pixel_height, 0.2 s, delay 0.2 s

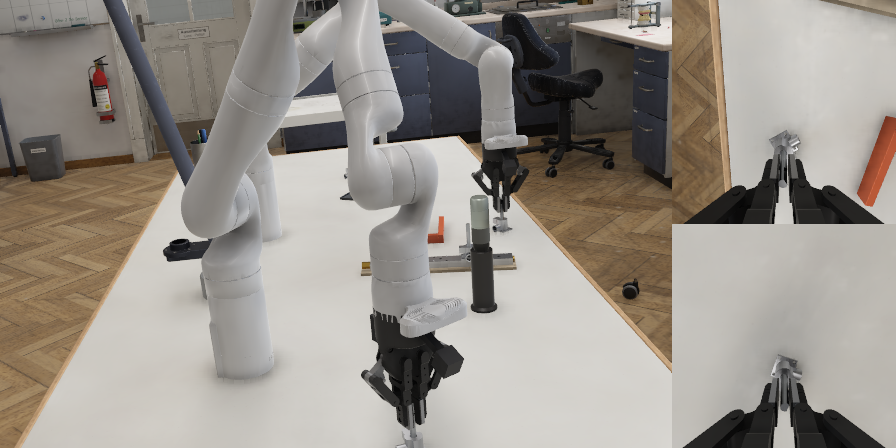R 42 554 901, 0 100 0, -84 0 -54, 10. L 321 553 1731, 0 100 0, -100 0 -7, 8. Camera 623, -3 31 95, 100 10 0

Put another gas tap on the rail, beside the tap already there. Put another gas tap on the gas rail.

R410403074500500500490 L500198075500500500492
